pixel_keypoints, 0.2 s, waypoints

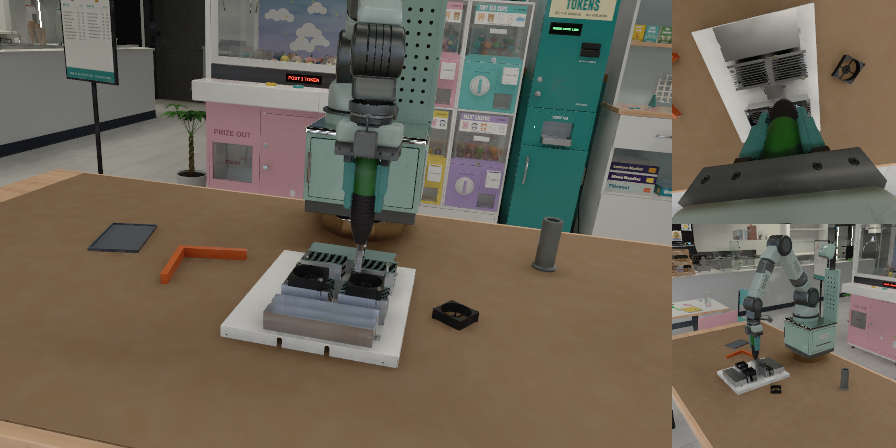R 44 -36 846, -7 94 33, 97 13 -18, 37. Camera 428, 7 -94 -33

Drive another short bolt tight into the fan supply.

R534348500521462496534465504
